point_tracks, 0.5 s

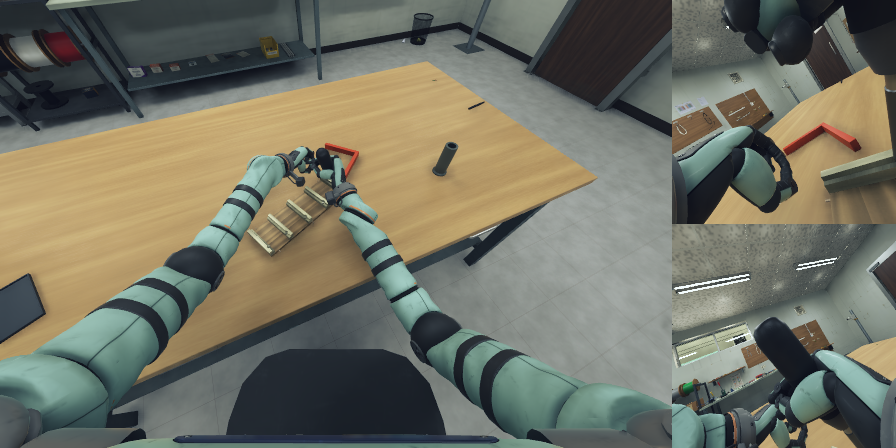R -63 -165 614, -87 -34 35, 42 -89 17, 0, tips 11 37 100, 18 33 102, 3 25 97. L -77 -186 752, 38 22 90, -25 96 -13, 0, tips 15 -35 90, 16 -44 91, 5 -36 58. Base. Head 0 48. Camera 579, 0 -55 -83
0: (351.8, 172.6, 0.573)
1: (309.3, 163.6, 0.613)
2: (312.6, 157.2, 0.616)
3: (0.011, 0.037, 0.100)
4: (0.018, 0.033, 0.102)
5: (0.003, 0.025, 0.097)
10: (290.7, 146.4, 0.644)
11: (310.3, 168.3, 0.751)
12: (311.9, 162.6, 0.753)
13: (0.015, -0.035, 0.090)
14: (0.016, -0.044, 0.091)
15: (0.005, -0.036, 0.058)
base: (0.000, 0.000, 0.000)
head: (0.001, 0.838)

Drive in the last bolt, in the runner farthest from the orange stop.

0: (351.9, 170.0, 0.563)
1: (308.8, 161.1, 0.604)
2: (312.1, 154.6, 0.607)
3: (0.020, 0.053, 0.092)
4: (0.008, 0.012, 0.085)
5: (0.002, 0.022, 0.095)
10: (290.6, 146.4, 0.643)
11: (310.2, 168.4, 0.750)
12: (311.9, 162.6, 0.752)
13: (0.015, -0.036, 0.089)
14: (0.017, -0.042, 0.090)
